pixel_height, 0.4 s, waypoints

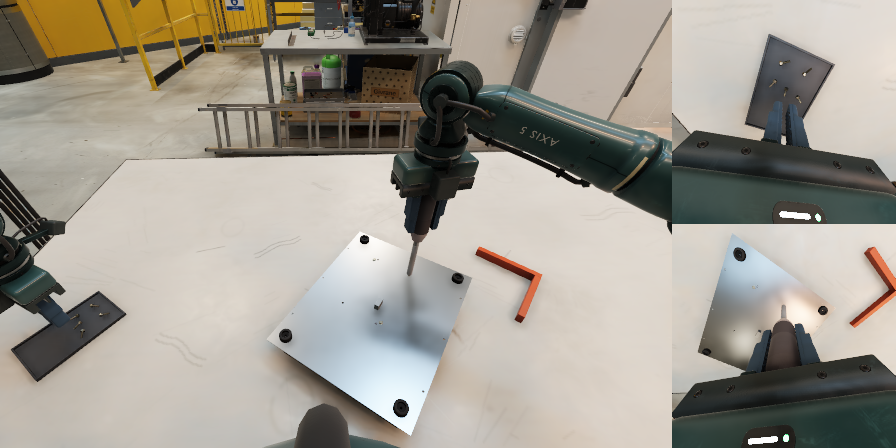R 142 333 393, 0 100 0, 98 0 22, 30. L -479 468 302, 0 100 0, 91 0 -41, 8. Base. Camera 518, 0 65 76, 100 0 0

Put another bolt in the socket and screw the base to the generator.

R421224180500500500471 L063320033500500500501
